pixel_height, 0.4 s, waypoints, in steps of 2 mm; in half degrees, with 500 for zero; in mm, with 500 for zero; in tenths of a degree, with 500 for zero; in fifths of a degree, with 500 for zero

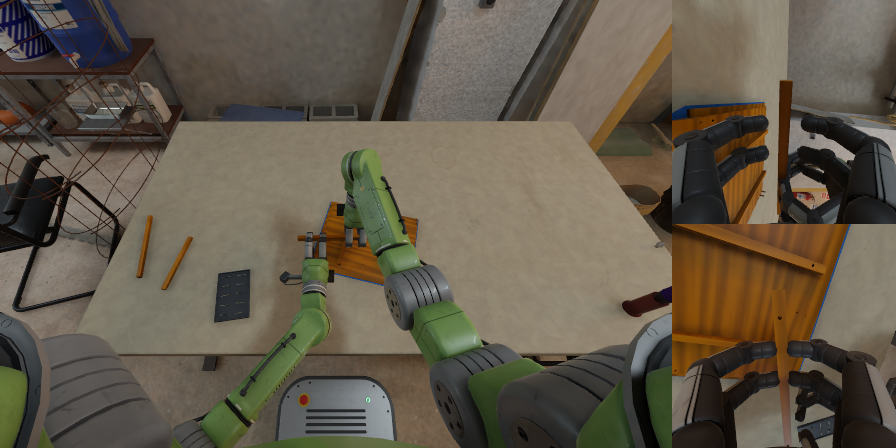R 51 707 419, -3 98 -18, 1 -18 -98, 7, tips 18 -13 128, 18 10 128, -18 11 128, -18 -12 128. L -53 695 407, 0 18 98, 1 -98 18, 31, tips 18 24 131, 18 -23 130, -18 -24 130, -18 24 131. Base. Head 0 56. Camera 1563, 0 83 56, 100 0 0

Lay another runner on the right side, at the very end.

R352240424502540493493t500501500i500496498m500495497r500506497 L304251437484499500499t500500500i500500500m500500500r500500500 B500500500
